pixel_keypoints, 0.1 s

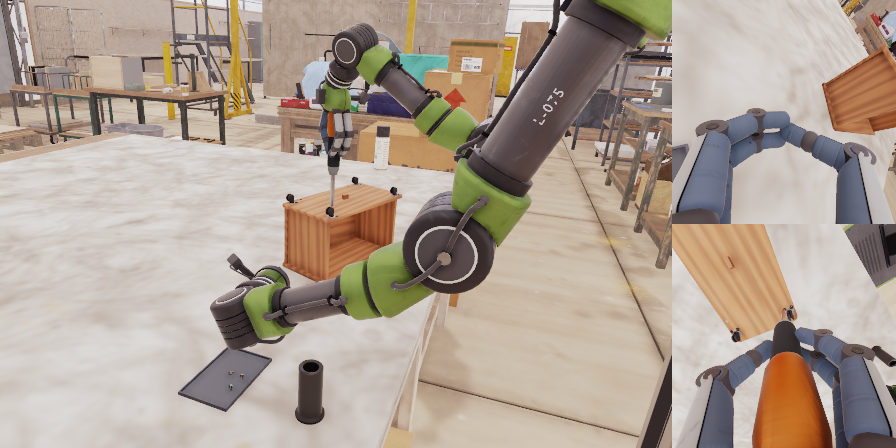R -8 -173 1108, -5 94 33, 52 31 -80, 18, tips 0 -17 144, 12 20 146, -12 16 146. L -156 136 964, -28 18 94, 69 -65 33, 0, tips 0 5 129, 12 -3 131, -12 -4 131. Base. Camera 565, 4 -93 -35

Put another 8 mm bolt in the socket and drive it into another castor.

R498313502493391496498395507t500519491i500481492m500486495 L430595500426593501417607499t500501501i500500500m500500499 B500500500
